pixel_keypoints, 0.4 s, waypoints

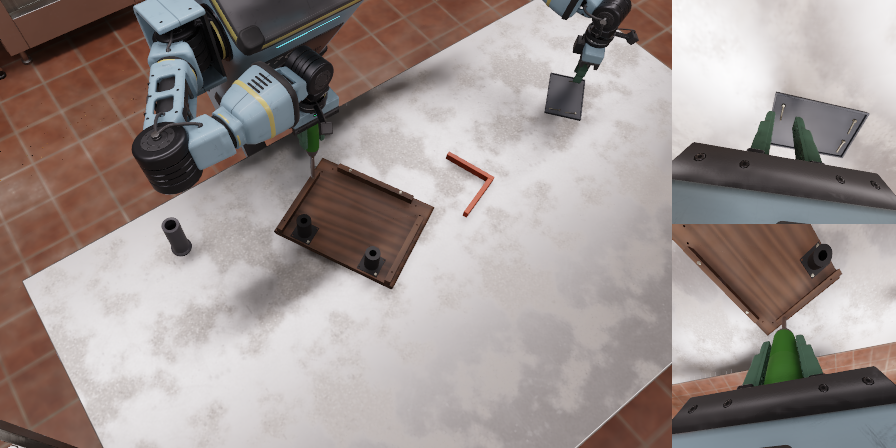R -53 -187 1253, -1 49 87, -82 50 -29, 33. L 662 -410 1558, -1 48 87, -28 84 -47, 26. Base. Camera 1961, 1 -48 -88

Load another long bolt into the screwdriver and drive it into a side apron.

R474317499479368496471374503 L758225500 B500500500
